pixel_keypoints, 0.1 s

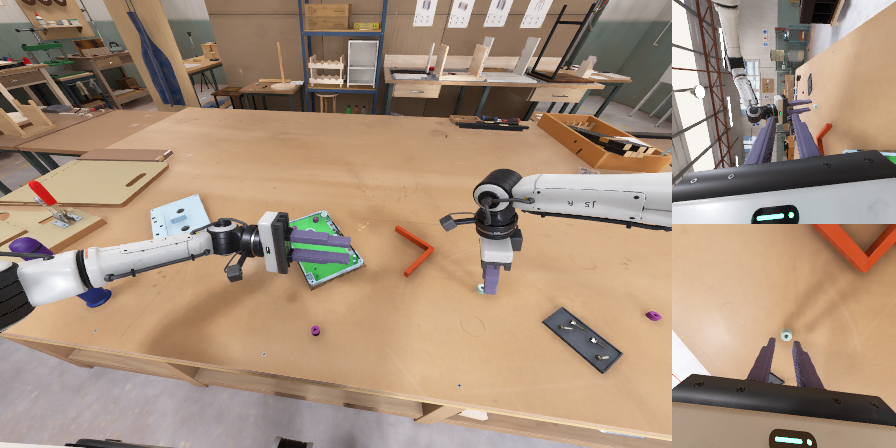R 371 141 542, 31 78 55, 38 -63 68, 32. L 16 54 457, 99 9 -9, -3 84 55, 32. Base. Camera 516, 0 -73 -68

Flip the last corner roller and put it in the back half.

R654533504 L450529500 B500500500
